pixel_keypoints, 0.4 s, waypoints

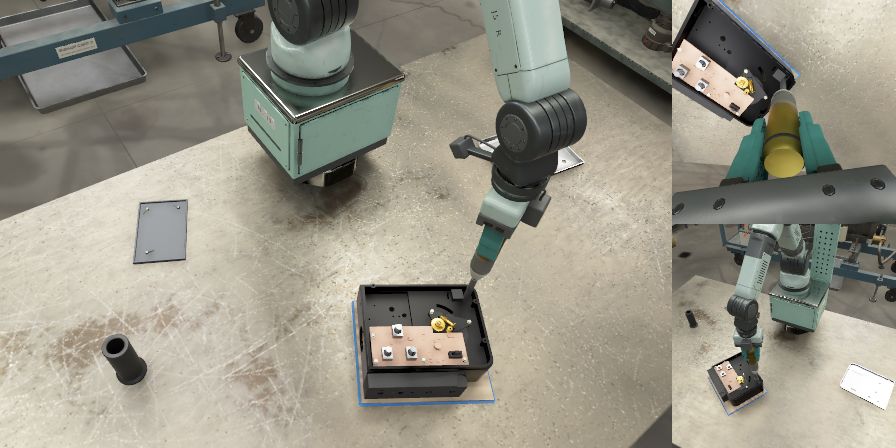R 234 25 745, 1 62 79, 57 -65 50, 33. Camera 829, 8 -60 -80

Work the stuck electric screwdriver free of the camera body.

R672457502649537519655524495
